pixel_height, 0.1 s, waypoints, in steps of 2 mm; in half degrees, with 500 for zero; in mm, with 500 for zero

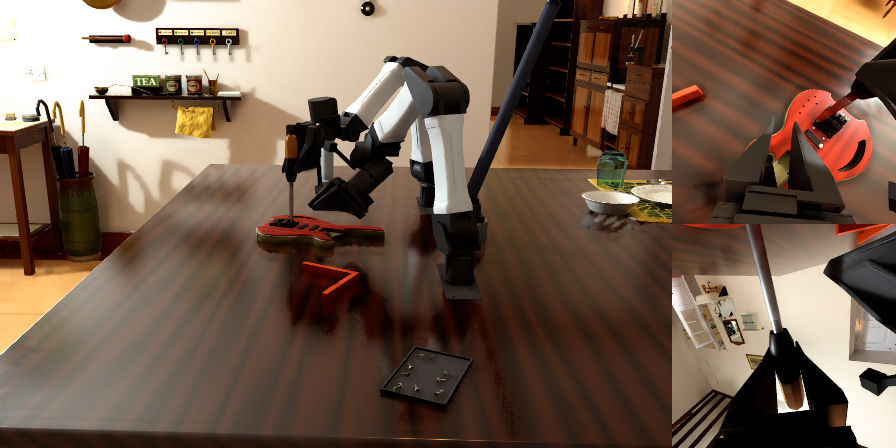R -106 333 1573, -44 10 -89, 90 1 -44, 29. L -49 405 1526, -74 63 -25, -31 1 95, 24. Camera 1262, 0 28 96, 100 -1 0

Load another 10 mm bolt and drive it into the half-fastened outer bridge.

R289171462500500499490 L313203429501500499500
